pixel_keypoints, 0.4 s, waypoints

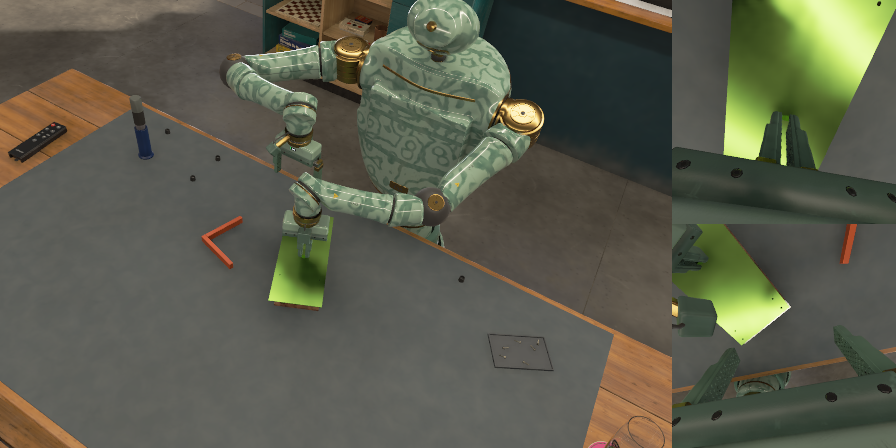R -104 -125 1452, -9 69 72, -85 -43 30, 110. L -82 71 1423, -9 70 71, 99 13 0, 7. Base. Camera 1930, 9 -69 -71

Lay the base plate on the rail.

R462373500480443500440413500 L470490503472538503464537503
